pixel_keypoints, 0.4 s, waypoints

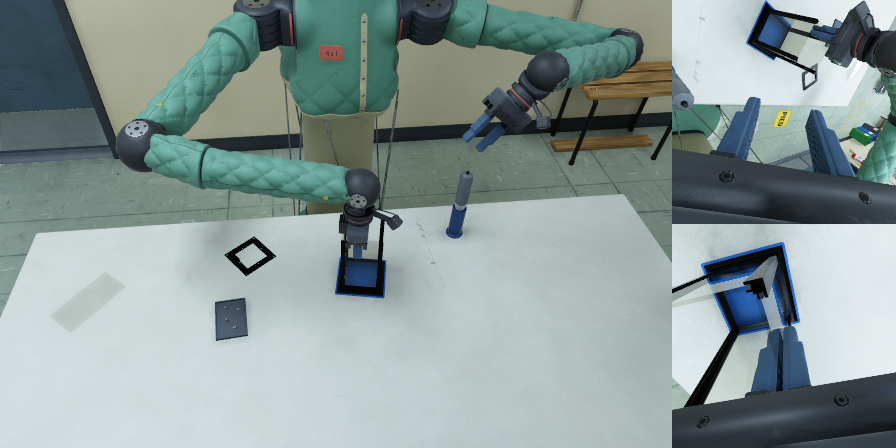R 53 69 1270, 0 70 72, -11 71 -69, 2. L 323 -192 1209, -64 65 41, -72 -33 -61, 44. Base. Camera 1114, -1 -70 -72

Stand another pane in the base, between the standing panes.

R521493506521541503520548507 L677318500 B500500500
